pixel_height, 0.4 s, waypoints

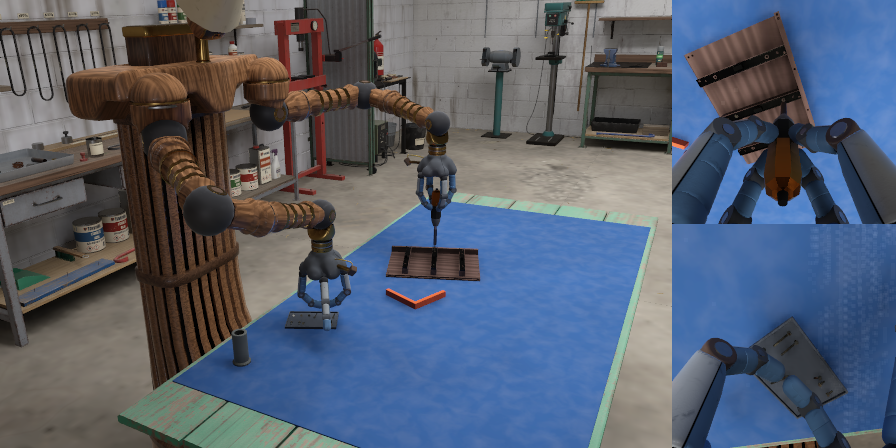R -58 816 1598, 0 100 0, -100 0 -6, 6, tips 0 -13 163, 146 0 157, 0 12 163, -146 0 158. L 326 662 2045, 0 100 -1, -25 1 97, 24, tips 0 21 179, 22 0 178, 0 -23 179, -22 0 178. Base. Camera 866, -1 33 94, 100 3 0

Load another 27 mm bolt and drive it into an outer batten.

R324306050500500500501t500500500i500500500m500500500r500500500 L435205200500500500485t498474484i470500481m499537475r532501479 B500500500
